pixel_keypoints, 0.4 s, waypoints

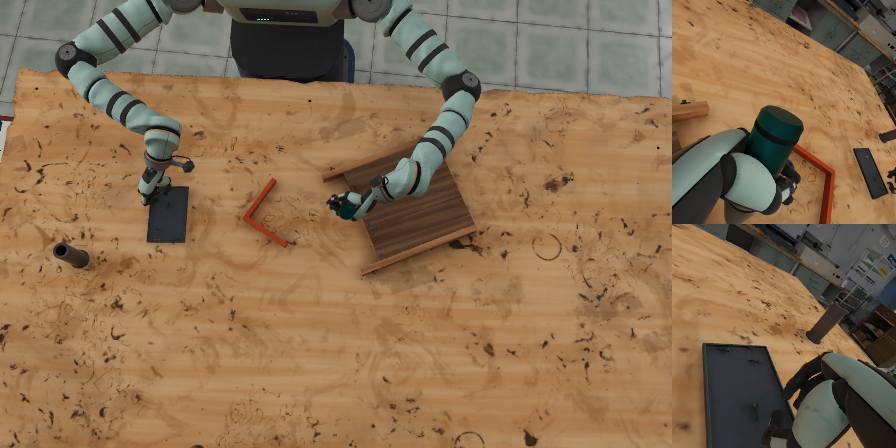R -437 -66 1493, 13 39 91, -77 62 -16, 6, tips 14 26 90, 15 53 91, 5 37 62. L -9 -54 1378, -89 -27 36, 11 -91 -39, 0, tips 13 -41 100, 19 -44 104, 4 -32 99. Base. Camera 1466, 1 -25 -97

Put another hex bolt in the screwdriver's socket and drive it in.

R306426500330455500323462500t500500500i500500500m500500500 L543475464496449465495462466t503485493i498512495m500503498 B500500500
